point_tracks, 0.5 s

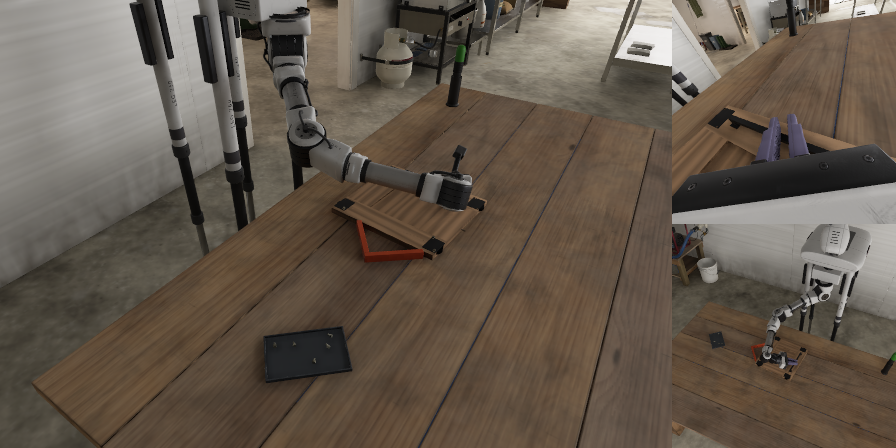R 280 -122 1206, 10 -25 96, 99 5 -9, 12. Base. Camera 672, 0 -80 -60
0: (446.8, 184.7, 1.090)
1: (434.5, 176.6, 1.207)
2: (446.6, 177.1, 1.204)
base: (0.000, 0.000, 0.000)

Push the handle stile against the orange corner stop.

0: (446.7, 185.0, 1.089)
1: (434.2, 178.1, 1.206)
2: (445.1, 178.5, 1.204)
base: (0.000, 0.000, 0.003)
